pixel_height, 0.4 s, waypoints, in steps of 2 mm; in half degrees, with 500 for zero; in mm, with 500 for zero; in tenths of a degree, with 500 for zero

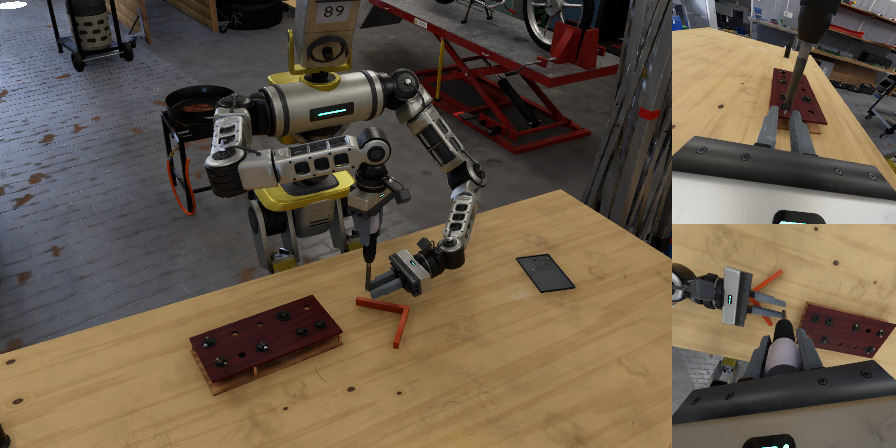R 76 763 1121, 0 100 0, -57 0 -82, 34. L 88 917 1126, -89 20 -41, -42 -1 91, 17. Base. Camera 1794, 0 55 84, 100 0 0

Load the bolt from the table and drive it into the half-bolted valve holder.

R366233517500500500466 L390282440497501492500 B500500500
